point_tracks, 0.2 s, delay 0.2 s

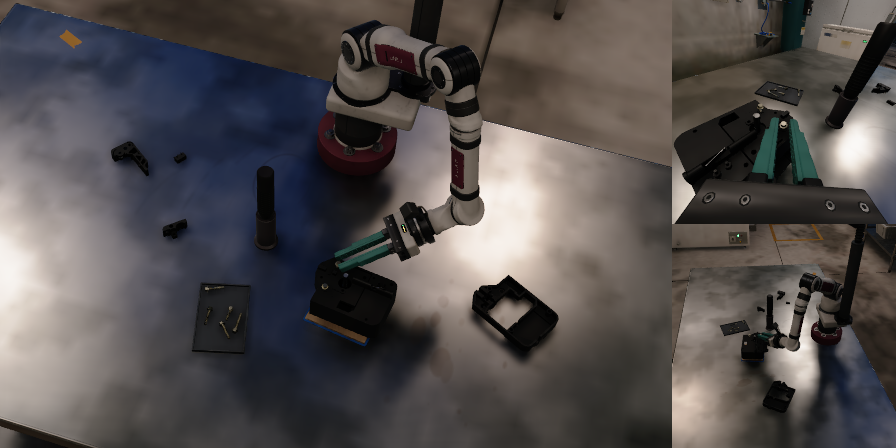R 14 68 1798, -91 39 11, -27 -79 55, 15. Camera 1568, 5 -60 -80
0: (401.9, 234.3, 1.785)
1: (345.2, 267.2, 1.788)
2: (340.0, 252.2, 1.808)

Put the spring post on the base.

0: (407.0, 229.1, 1.772)
1: (349.4, 261.4, 1.779)
2: (344.8, 246.3, 1.799)
